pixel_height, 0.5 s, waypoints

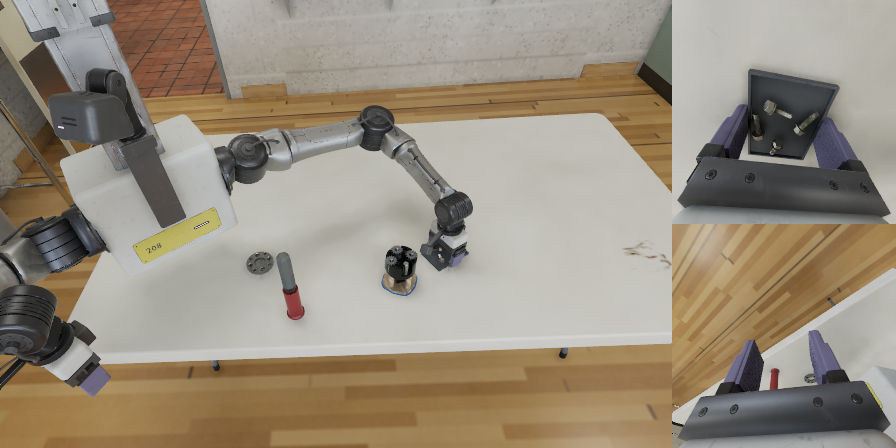R -465 644 297, 0 100 -1, -88 0 48, 56. L 260 927 767, 0 100 0, -53 0 85, 78. Base. Camera 940, -4 72 69, 100 6 0

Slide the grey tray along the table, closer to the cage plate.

R083373296500500500500 L426242015500500500488 B500500500
